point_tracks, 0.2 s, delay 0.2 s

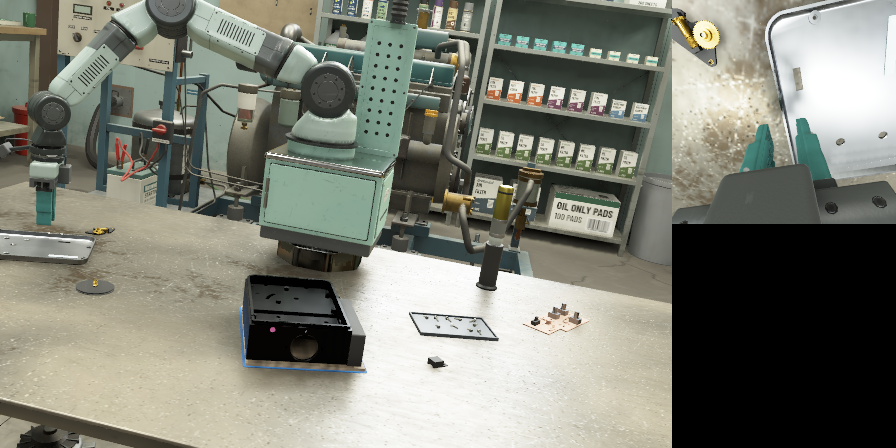R -608 -15 1497, -13 96 26, 17 28 -94, 26. Camera 501, 14 -96 -26
0: (46.4, 159.8, 1.466)
1: (47.0, 213.0, 1.519)
2: (42.5, 218.9, 1.476)

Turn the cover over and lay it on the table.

0: (46.7, 172.0, 1.473)
1: (46.8, 224.7, 1.525)
2: (42.4, 230.8, 1.482)
